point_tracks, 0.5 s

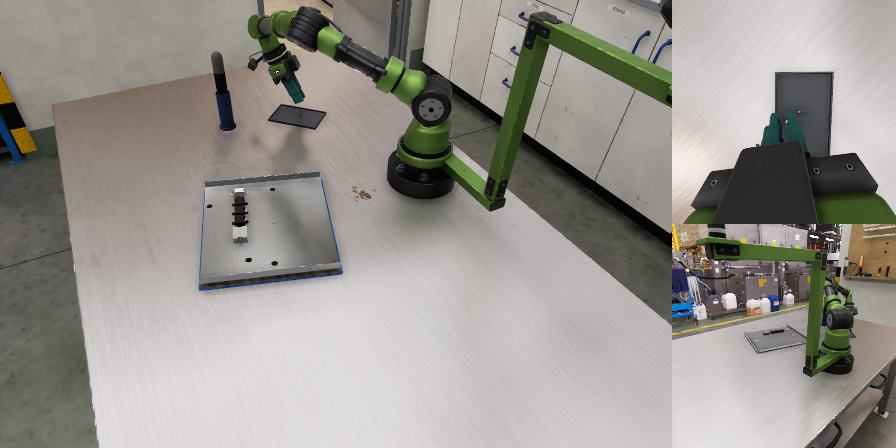R -110 -372 1450, 42 71 57, -15 67 -73, 11. Camera 752, 0 -74 -67
0: (277.8, 59.1, 1.382)
1: (298.6, 93.4, 1.461)
2: (296.5, 98.5, 1.439)

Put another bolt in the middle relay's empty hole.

0: (278.2, 64.1, 1.391)
1: (298.7, 97.8, 1.471)
2: (296.8, 102.9, 1.448)
